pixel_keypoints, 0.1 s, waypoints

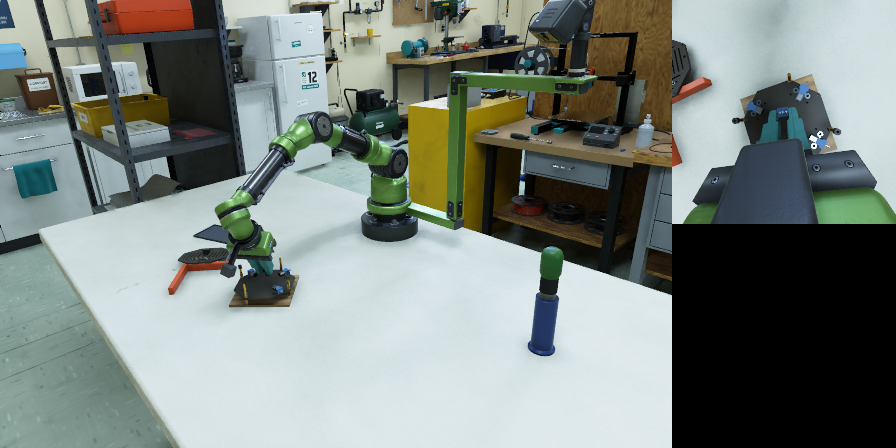R -171 104 1154, 18 58 80, 97 4 -24, 14. Camera 590, -6 -92 -38

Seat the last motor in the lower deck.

R412527505422567503433568505
